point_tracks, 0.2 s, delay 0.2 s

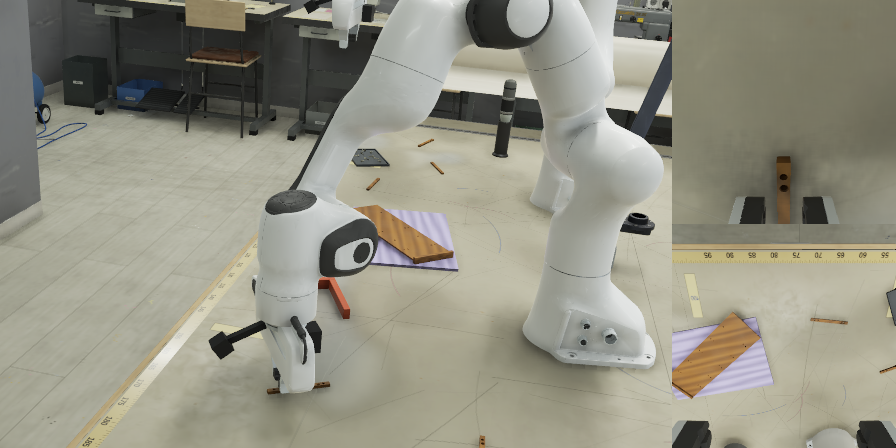R 29 -427 1918, -7 93 37, 23 -35 91, 80. L -80 228 1235, -7 92 38, -31 -38 87, 20. Camera 701, 7 -93 -37
0: (351.4, -15.3, 1.874)
1: (342.7, 41.5, 1.873)
2: (352.1, 35.2, 1.964)
10: (284.9, 304.6, 1.190)
11: (277.8, 369.0, 1.252)
12: (284.7, 383.5, 1.218)

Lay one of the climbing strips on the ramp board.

10: (284.8, 311.0, 1.194)
11: (277.7, 374.9, 1.257)
12: (284.6, 389.5, 1.222)
